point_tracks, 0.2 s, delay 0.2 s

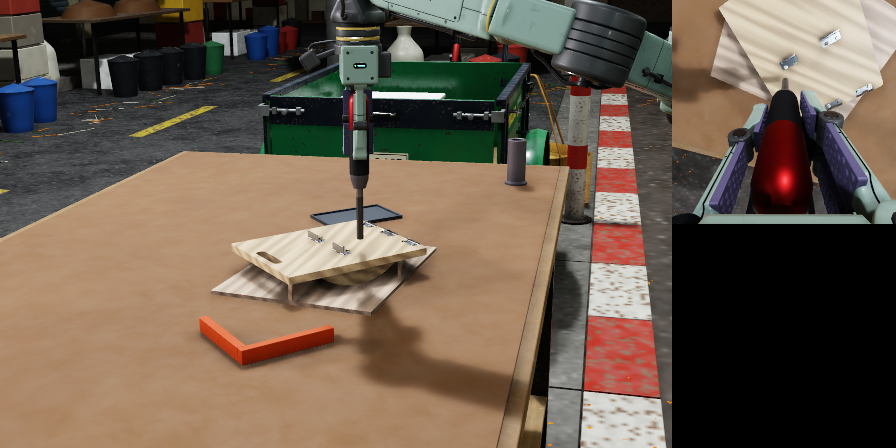R 34 -118 1376, 2 96 27, -4 -27 96, 29. Base. Camera 483, -2 -96 -28
0: (357.3, 62.1, 1.344)
1: (359.1, 146.7, 1.353)
2: (357.1, 140.6, 1.400)
base: (0.000, 0.000, 0.000)

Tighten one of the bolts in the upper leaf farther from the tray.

0: (357.4, 61.3, 1.344)
1: (358.9, 145.1, 1.359)
2: (357.5, 140.8, 1.393)
